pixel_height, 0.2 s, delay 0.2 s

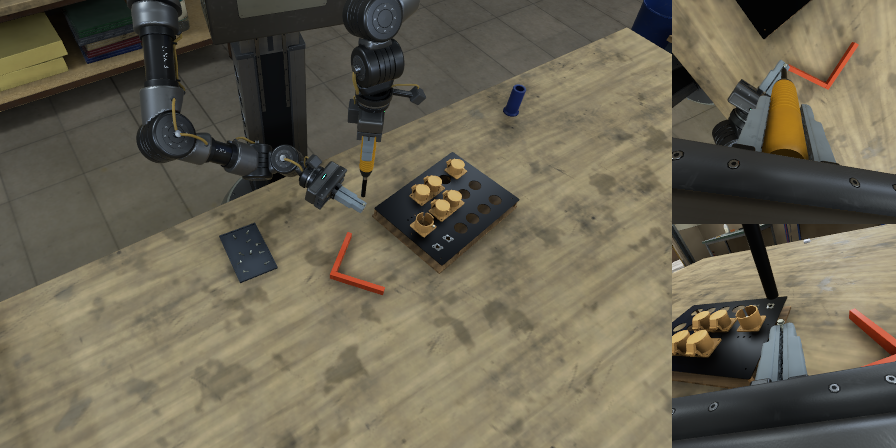R 82 943 762, 84 18 -51, -52 0 -86, 2. L 86 749 759, 0 100 0, -12 0 -99, 30. Base. Camera 1047, 2 80 60, 100 -3 0

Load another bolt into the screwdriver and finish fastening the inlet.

R359205104500500500499 L367150290500500500470 B500500500
